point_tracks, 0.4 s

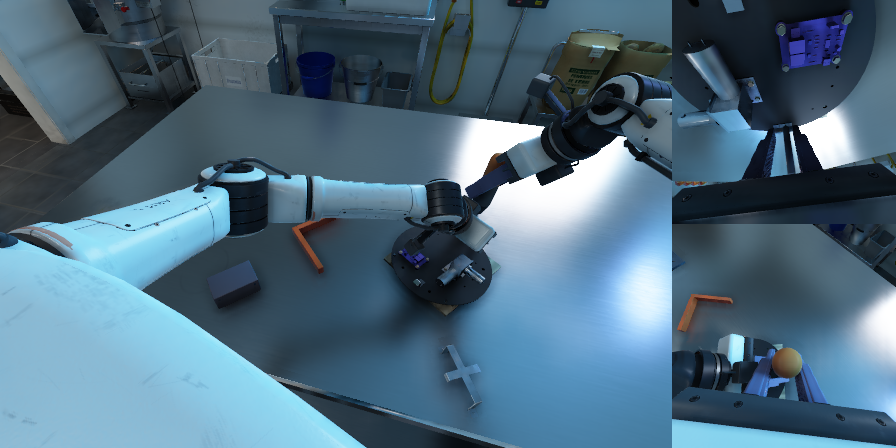R 282 -71 607, -23 26 94, 89 -33 31, 34. L 296 23 693, 53 21 82, -61 -59 54, 31. Base. Head 33 48. Camera 1320, 0 -68 -74
0: (531.4, 158.5, 0.495)
1: (470.2, 190.8, 0.599)
2: (490.9, 182.5, 0.616)
10: (457.9, 222.1, 0.594)
11: (459.3, 226.7, 0.707)
12: (478.8, 240.7, 0.679)
base: (0.000, 0.000, 0.000)
head: (0.571, 0.829)

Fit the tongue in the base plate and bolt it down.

0: (528.6, 162.7, 0.501)
1: (475.3, 191.4, 0.610)
2: (482.9, 188.3, 0.616)
10: (457.9, 222.1, 0.594)
11: (465.0, 230.9, 0.698)
12: (472.6, 236.4, 0.687)
head: (0.569, 0.829)
